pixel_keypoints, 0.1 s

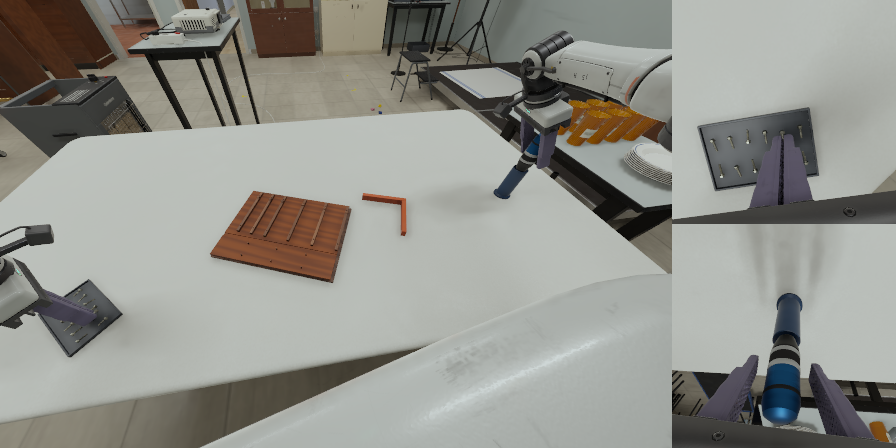R 543 -189 613, 50 54 67, -3 -77 64, 66. L -510 187 452, -1 64 77, 83 43 -35, 2. Base. Head -20 50. Camera 492, 0 -64 -77

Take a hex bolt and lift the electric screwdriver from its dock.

R701341503706411503687384502 L185601500250640502247633498 B500500500
